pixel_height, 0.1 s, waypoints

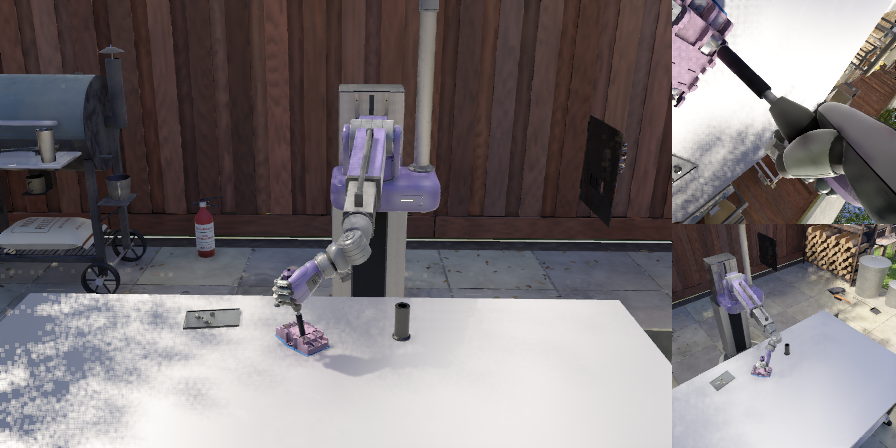R -157 720 1453, -91 24 34, -21 44 -88, 0, tips 36 65 102, 19 31 76, 6 29 74, -8 25 70, -21 27 71. Base. Camera 877, 0 35 94, 100 0 0

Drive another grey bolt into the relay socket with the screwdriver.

R270292157500500501500t497508495i501498476m500499496r501503481l502500475 B500499500
